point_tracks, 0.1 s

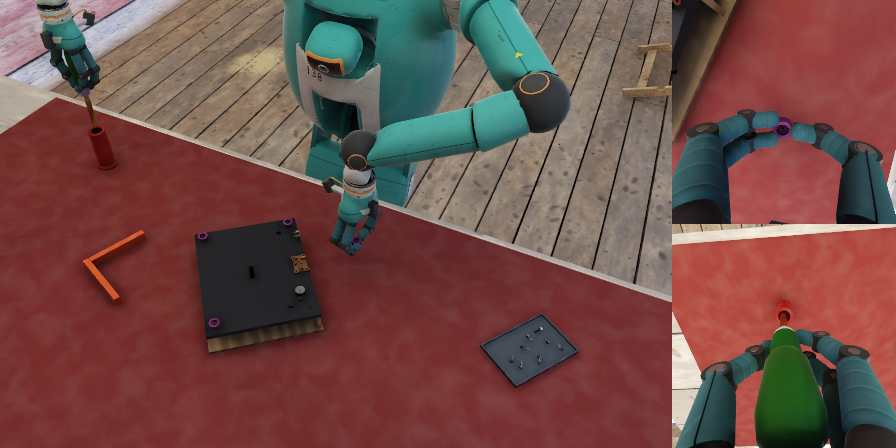R -553 -304 1282, -1 71 70, 89 32 -31, 12, tips 0 -16 144, 12 19 146, -12 7 146. L 42 39 1200, -1 71 70, 66 -53 54, 11, tips 0 15 129, 12 -13 131, -12 -13 131. Base. Camera 918, 1 -71 -70
0: (60.5, 29.7, 1.198)
1: (72.5, 80.2, 1.287)
2: (83.8, 83.9, 1.277)
3: (0.000, -0.016, 0.144)
4: (0.012, 0.019, 0.146)
5: (-0.012, 0.007, 0.146)
10: (357.8, 198.3, 1.115)
11: (360.8, 238.2, 1.208)
12: (350.9, 246.5, 1.191)
13: (0.000, 0.015, 0.129)
14: (0.012, -0.013, 0.131)
15: (-0.012, -0.013, 0.131)
base: (0.000, 0.000, 0.000)

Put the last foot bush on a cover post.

0: (60.5, 29.2, 1.197)
1: (74.6, 80.4, 1.285)
2: (81.6, 82.7, 1.278)
3: (0.000, 0.004, 0.135)
4: (0.012, -0.005, 0.134)
5: (-0.012, -0.002, 0.142)
10: (347.0, 209.5, 1.079)
11: (348.5, 250.9, 1.169)
12: (343.1, 257.2, 1.158)
13: (0.000, 0.013, 0.128)
14: (0.012, -0.010, 0.130)
15: (-0.012, -0.011, 0.130)
